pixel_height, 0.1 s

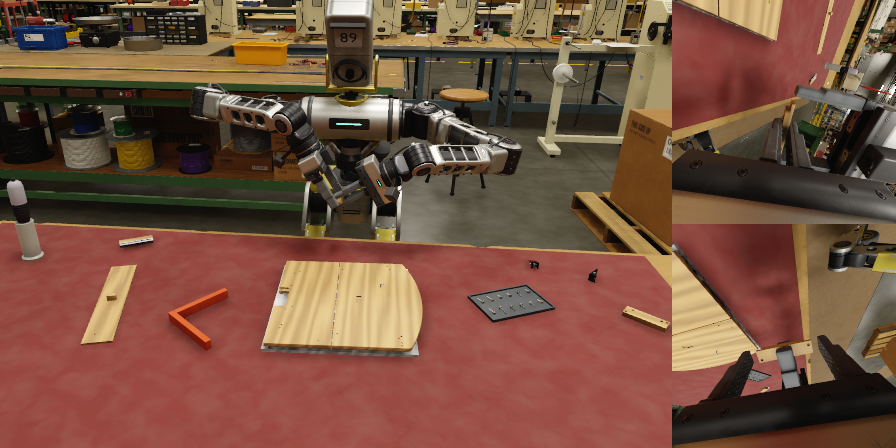R 0 486 1213, 50 87 -5, 11 0 99, 88. L 12 494 1212, -86 50 10, -50 -87 5, 7. Base. Camera 628, 0 42 91, 100 0 0

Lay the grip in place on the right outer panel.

R334194142500501500497 L339198134500500500499
